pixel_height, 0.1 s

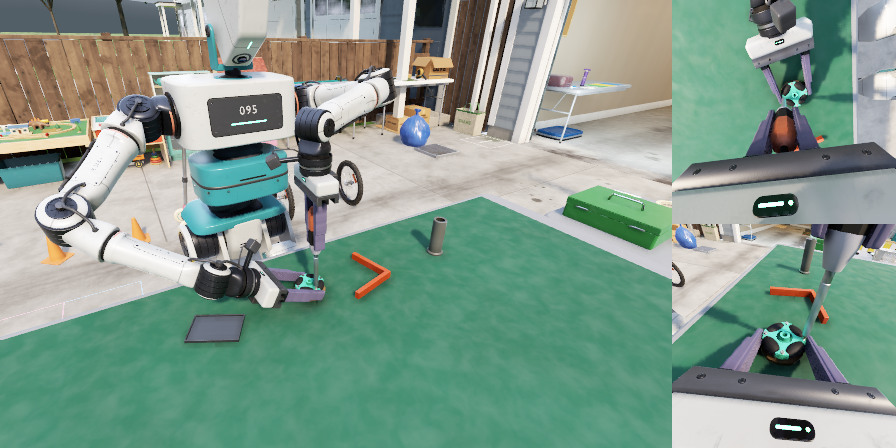R -56 565 697, 71 46 53, 59 1 -81, 77. L -37 413 670, 0 100 1, -44 -1 90, 30. Base. Camera 583, 1 48 88, 100 -2 0

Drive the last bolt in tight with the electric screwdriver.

R308286014500500501490 L315240168500500500490
